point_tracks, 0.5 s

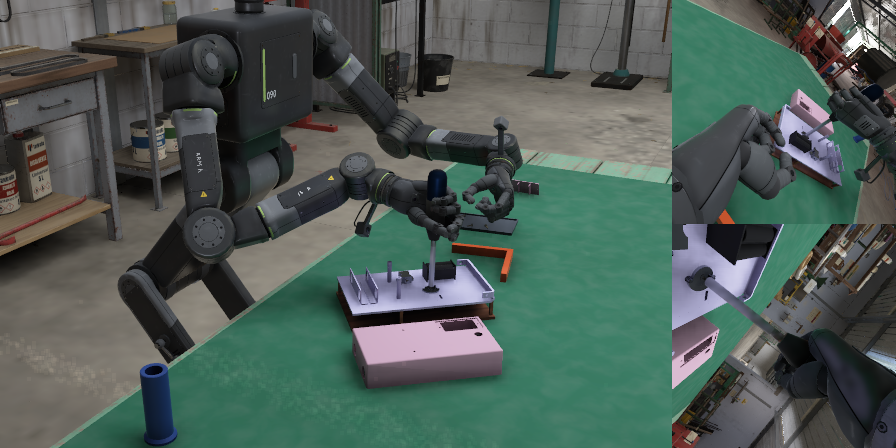R 193 14 1426, 27 45 -85, 95 3 32, 0, tips 17 48 122, 23 58 124, 5 51 124, -10 37 75, -23 36 72. L 278 -35 1674, -81 45 -37, -56 -45 69, 2, tips 18 -34 106, 18 -60 108, 6 -43 74, -10 -40 66, -21 -39 59. Base. Camera 719, -1 -93 -37
0: (420.7, 201.6, 1.528)
1: (440.0, 230.9, 1.423)
2: (450.3, 231.3, 1.429)
3: (0.017, 0.048, 0.122)
4: (0.023, 0.058, 0.124)
5: (0.005, 0.051, 0.124)
6: (-0.010, 0.037, 0.075)
7: (-0.023, 0.036, 0.072)
10: (512.6, 180.9, 1.718)
11: (466.3, 203.8, 1.681)
12: (473.6, 208.5, 1.666)
13: (0.018, -0.034, 0.106)
14: (0.018, -0.060, 0.108)
15: (0.006, -0.043, 0.074)
16: (-0.010, -0.040, 0.066)
17: (-0.021, -0.039, 0.059)
base: (0.000, 0.000, 0.000)

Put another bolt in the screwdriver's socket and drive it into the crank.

0: (420.6, 201.7, 1.527)
1: (439.7, 231.2, 1.422)
2: (450.2, 231.5, 1.428)
3: (0.016, 0.053, 0.120)
4: (0.023, 0.056, 0.123)
5: (0.005, 0.048, 0.123)
6: (-0.010, 0.041, 0.066)
7: (-0.021, 0.039, 0.060)
10: (512.7, 181.1, 1.717)
11: (466.3, 203.9, 1.681)
12: (473.8, 208.8, 1.665)
17: (-0.021, -0.040, 0.059)
